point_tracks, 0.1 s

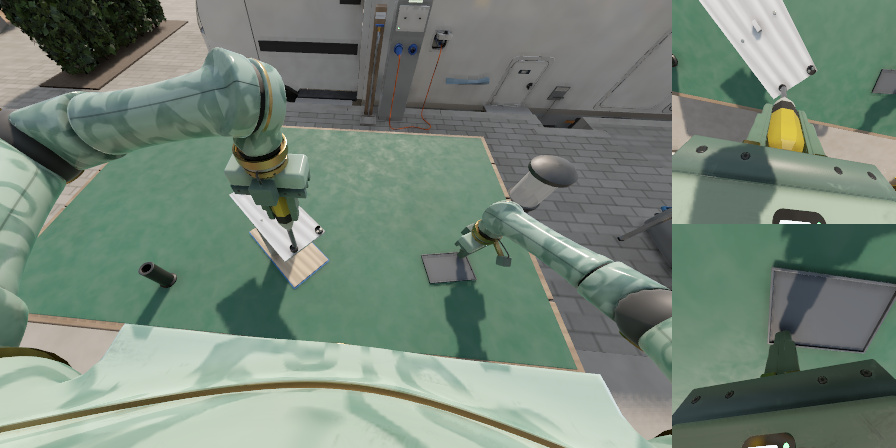R 406 97 720, 0 54 84, -91 35 -23, 0. L -98 -21 416, 1 54 84, 100 7 -5, 33. Base. Head 5 57. Camera 678, 0 -55 -84
0: (482.0, 234.5, 0.619)
1: (463.8, 251.9, 0.722)
2: (458.9, 254.3, 0.718)
10: (265.0, 161.7, 0.315)
11: (296.4, 212.4, 0.415)
12: (268.5, 210.6, 0.418)
base: (0.000, 0.000, 0.000)
head: (0.094, 0.991)

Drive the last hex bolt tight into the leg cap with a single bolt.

0: (482.9, 236.8, 0.617)
1: (464.6, 254.0, 0.720)
2: (459.6, 256.4, 0.715)
10: (265.9, 161.5, 0.316)
11: (288.4, 211.6, 0.416)
12: (277.8, 210.9, 0.417)
